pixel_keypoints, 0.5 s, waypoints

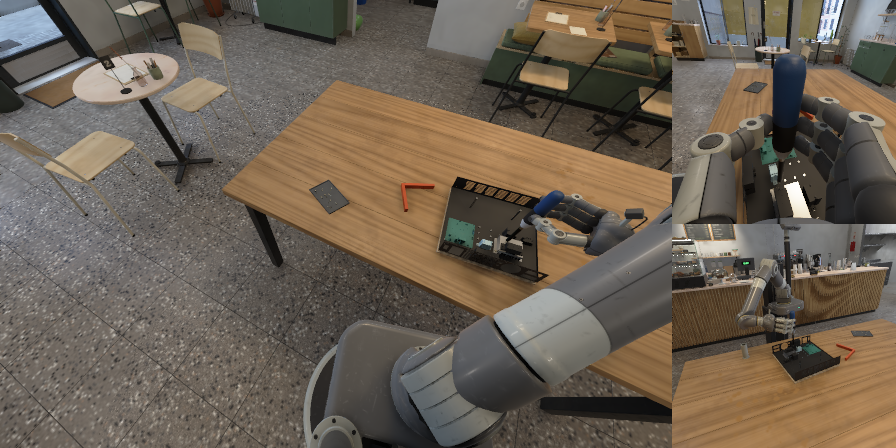R 549 -25 687, -76 -42 50, 63 -65 42, 26, tips 0 -24 176, 30 24 177, 0 25 177, -30 24 178. Base. Head 12 56. Camera 788, 0 -56 -83

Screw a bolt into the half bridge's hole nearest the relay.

R756517513699493517702482507t500523491i500488496m500487496r500486495 B500500500
